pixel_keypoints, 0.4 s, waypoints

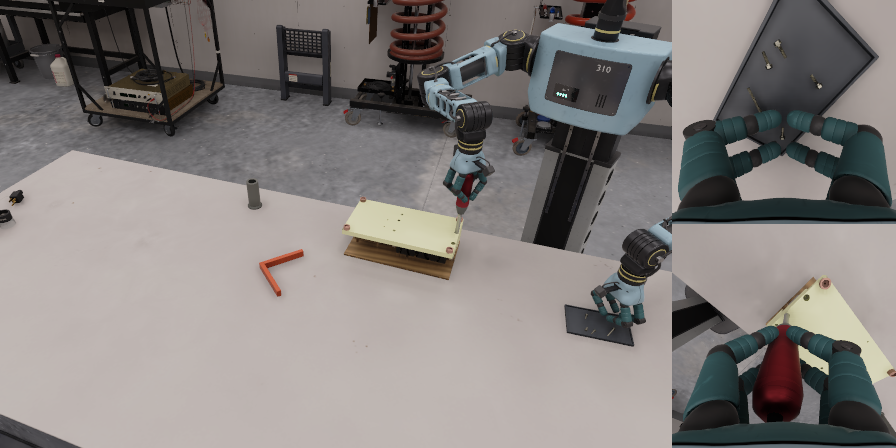R 335 -77 1309, 5 80 60, -90 29 -31, 7, tips 19 -13 128, 19 10 127, -19 10 127, -19 -12 128. L 677 233 1230, -2 81 58, -31 -56 77, 4, tips 19 10 109, 19 -10 109, -19 -10 109, -19 10 109. Base. Camera 929, 0 -81 -59

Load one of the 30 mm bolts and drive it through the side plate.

R630398502628456502622459504t499505498i503488494m503493498r503510496 L789585499769636497774643502t500500500i500500500m500500500r500501500 B499500500
